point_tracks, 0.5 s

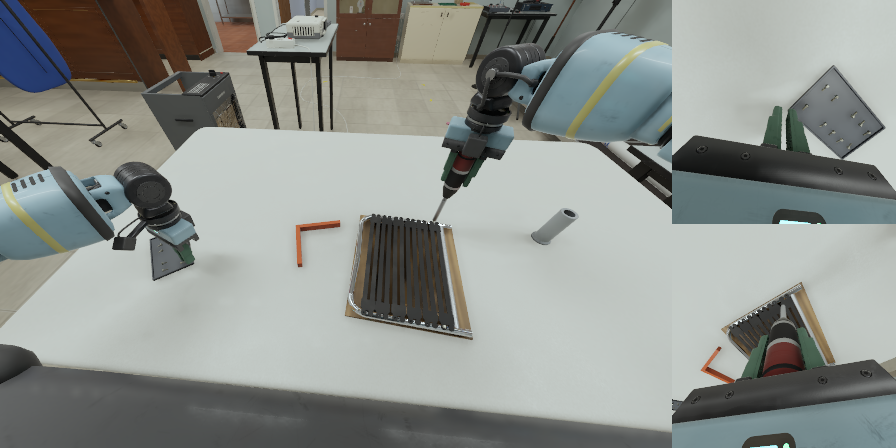R 276 -107 516, -2 67 74, 90 34 -29, 37. L -371 82 556, -6 74 67, -88 -36 32, 8. Base. Head 5 50. Camera 523, 0 -65 -76
0: (480.8, 124.7, 0.428)
1: (442.0, 173.3, 0.524)
2: (468.1, 180.2, 0.508)
10: (163.9, 219.5, 0.476)
11: (181.9, 253.6, 0.561)
12: (189.4, 258.2, 0.552)
base: (0.000, 0.000, 0.000)
head: (0.085, 0.867)

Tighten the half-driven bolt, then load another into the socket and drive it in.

0: (485.4, 129.2, 0.444)
1: (449.5, 176.1, 0.539)
2: (469.5, 181.2, 0.527)
10: (115.7, 228.5, 0.472)
11: (159.3, 250.3, 0.577)
12: (160.9, 258.3, 0.562)
